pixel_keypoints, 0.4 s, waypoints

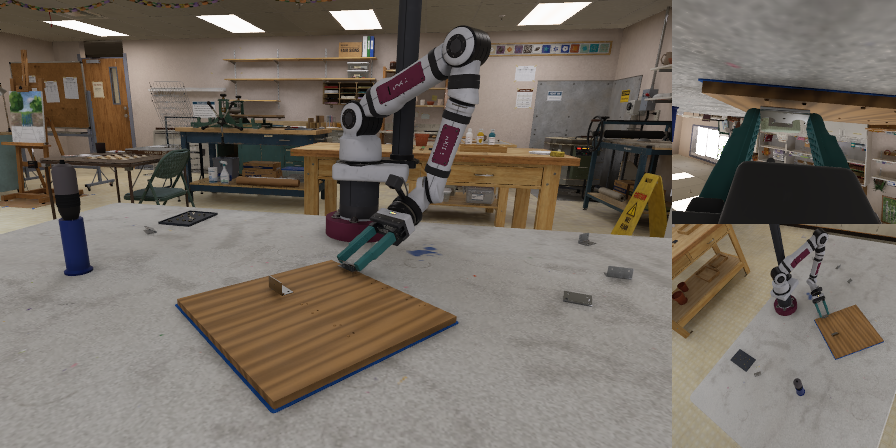R 31 68 775, -70 58 -41, 62 21 -76, 41. Camera 295, 2 -97 -26

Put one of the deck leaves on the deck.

R556499501506548498525561504
